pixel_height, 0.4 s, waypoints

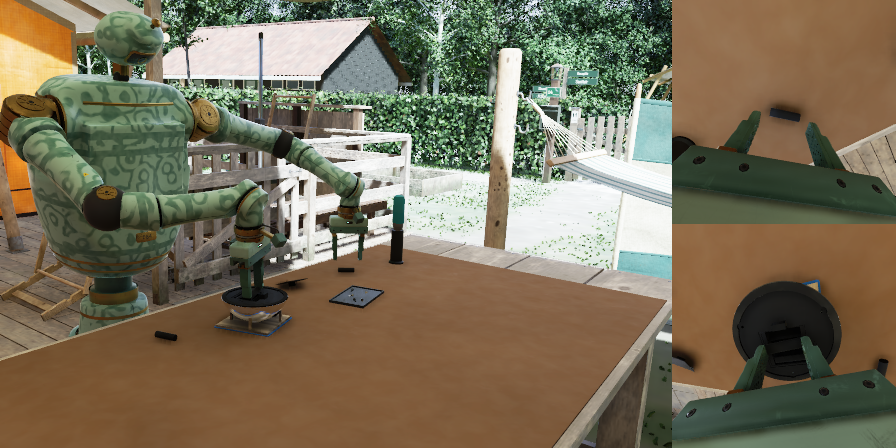R -178 436 1370, 4 99 13, -35 13 -93, 47. L 49 469 1815, 0 100 0, -100 0 -9, 64. Base. Camera 522, 1 20 98, 100 -3 0

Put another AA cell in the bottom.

R252288083496500501483 L346255052 B500500500
